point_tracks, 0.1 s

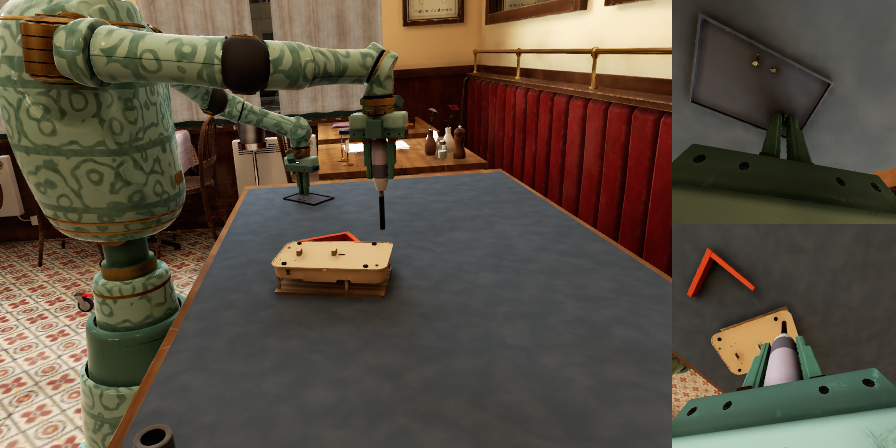R 92 -106 1078, 7 95 31, 95 4 -31, 33. L -109 -111 1792, 7 95 32, -86 -11 50, 9. Base. Camera 465, -6 -95 -31
0: (377.2, 112.4, 1.041)
1: (367.1, 171.6, 1.086)
2: (392.4, 171.7, 1.070)
10: (300.1, 155.9, 1.754)
11: (299.6, 190.3, 1.799)
12: (306.6, 190.9, 1.785)
base: (0.000, 0.000, 0.000)

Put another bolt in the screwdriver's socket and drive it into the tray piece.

0: (377.2, 111.9, 1.040)
1: (369.4, 171.1, 1.085)
2: (390.0, 171.2, 1.071)
10: (300.0, 156.0, 1.754)
11: (299.6, 190.3, 1.799)
12: (306.6, 191.0, 1.785)
